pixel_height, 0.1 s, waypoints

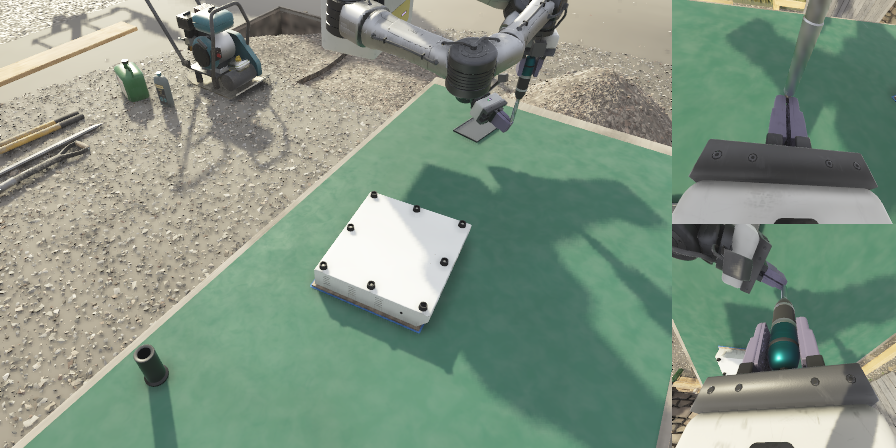R 514 584 1184, 0 100 1, 99 0 -14, 31. L 505 766 1194, 58 29 -76, -79 -1 -61, 2. Base. Camera 878, 0 70 71, 100 1 0

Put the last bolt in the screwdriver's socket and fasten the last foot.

R526069291500500500469 L505124112500500500498 B500500500
